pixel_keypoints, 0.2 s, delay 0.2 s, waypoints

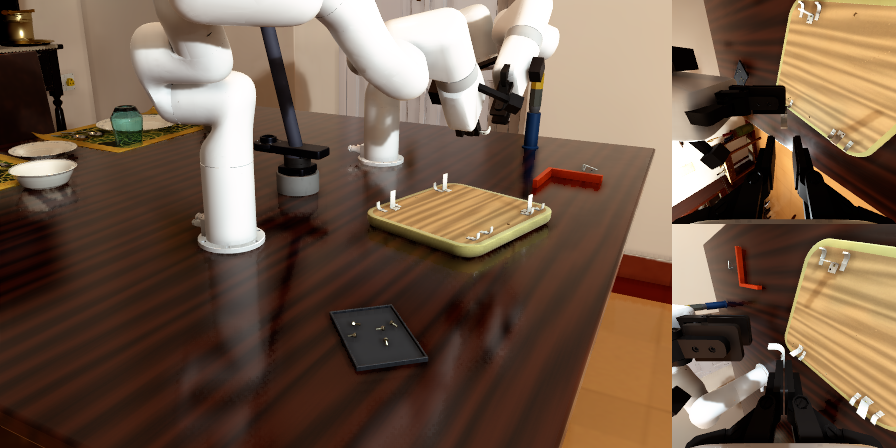R 260 -190 1217, 34 45 83, -34 88 -33, 1. L 324 -226 1237, -35 88 -33, 34 44 83, 19. Camera 454, 0 -93 -35

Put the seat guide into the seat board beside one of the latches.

R622294500634347499631356501 L677268494
